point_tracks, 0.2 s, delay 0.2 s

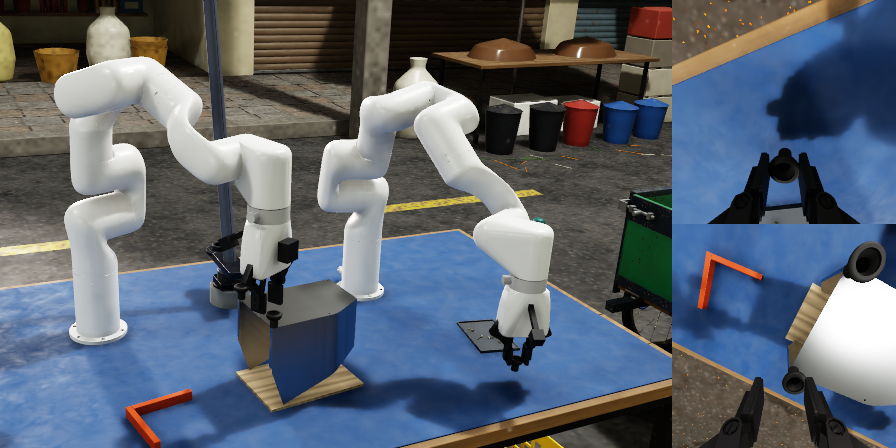R -126 131 1502, -5 94 33, 54 -25 80, 41. L 380 268 1718, -5 94 33, -99 -2 -10, 29. Camera 882, 5 -94 -34
0: (267.5, 233.1, 1.462)
1: (255.8, 300.2, 1.478)
2: (276.2, 289.3, 1.527)
10: (524.0, 299.0, 1.678)
11: (505.1, 351.1, 1.716)
12: (528.0, 351.2, 1.721)

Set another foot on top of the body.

0: (217.1, 248.9, 1.424)
1: (209.1, 317.5, 1.440)
2: (225.1, 306.0, 1.487)
10: (486.0, 274.5, 1.655)
11: (474.6, 327.7, 1.695)
12: (484.2, 328.0, 1.696)
